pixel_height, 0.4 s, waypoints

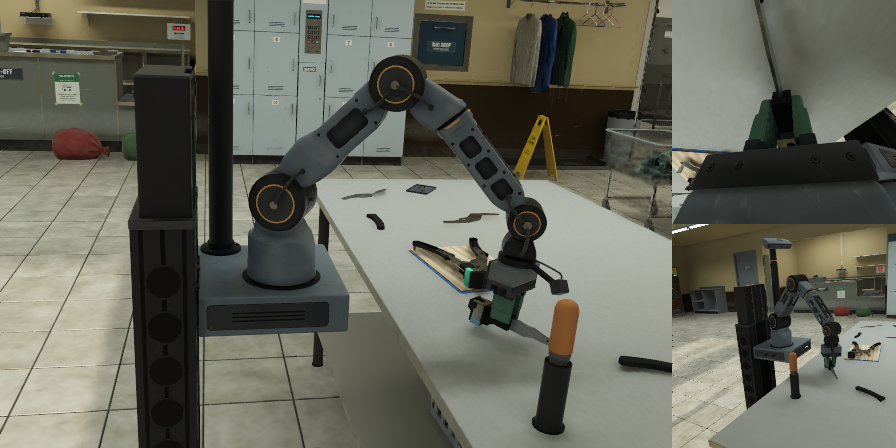R 348 514 1165, -8 100 0, -69 -5 -72, 21. Base. Camera 567, 1 29 96, 100 -5 0

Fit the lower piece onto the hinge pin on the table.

R500305062479450511494
